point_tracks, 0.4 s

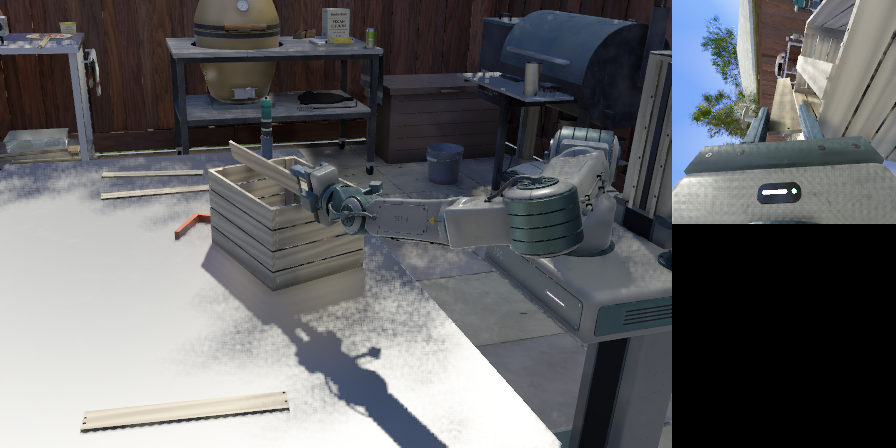R -74 -86 1356, -56 -32 77, 17 86 48, 42. Base. Camera 662, 2 -93 -37
0: (331.4, 197.6, 1.263)
1: (295.6, 166.7, 1.341)
2: (301.6, 194.0, 1.370)
base: (0.000, 0.000, 0.000)

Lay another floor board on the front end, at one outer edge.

0: (323.6, 197.9, 1.262)
1: (283.9, 172.3, 1.337)
2: (298.1, 188.5, 1.369)
